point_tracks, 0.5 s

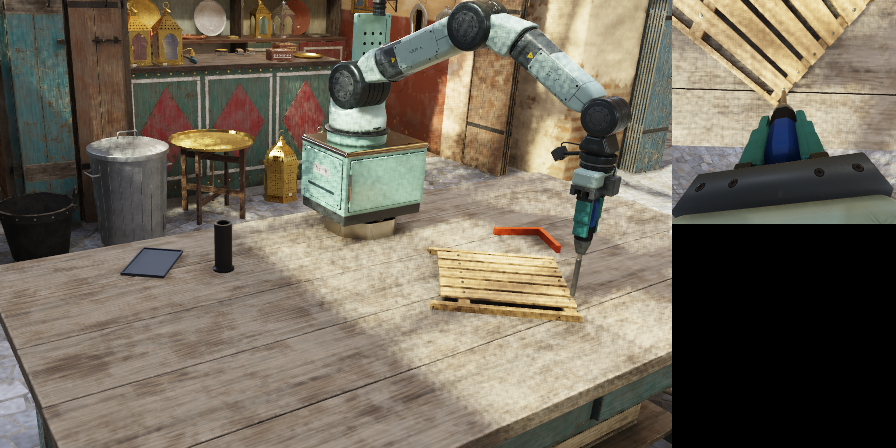R 494 7 1377, -5 94 35, 69 -22 69, 32. Camera 645, 4 -94 -35
0: (595.1, 168.3, 1.335)
1: (578.4, 229.7, 1.359)
2: (590.2, 223.8, 1.395)

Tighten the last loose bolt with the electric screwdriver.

0: (590.7, 176.0, 1.345)
1: (575.3, 236.2, 1.372)
2: (584.9, 231.3, 1.401)
